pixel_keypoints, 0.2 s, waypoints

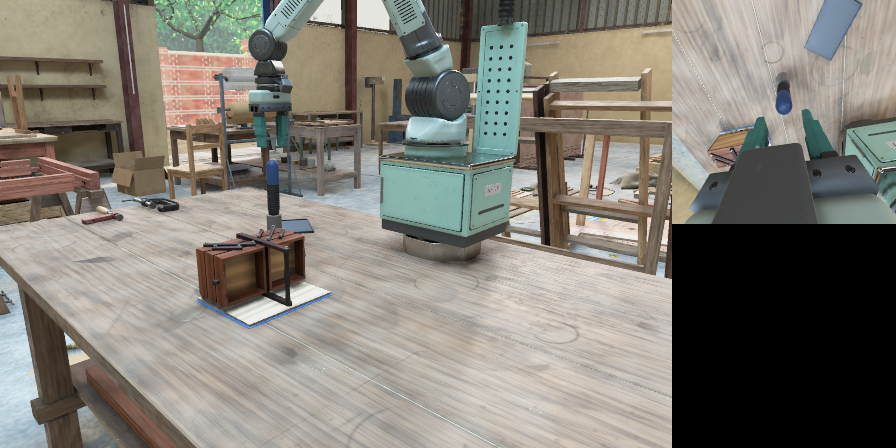R -159 -204 1218, 1 97 26, 73 -18 66, 50. Camera 389, -1 -97 -26

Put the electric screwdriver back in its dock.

R433299499424375499446373499
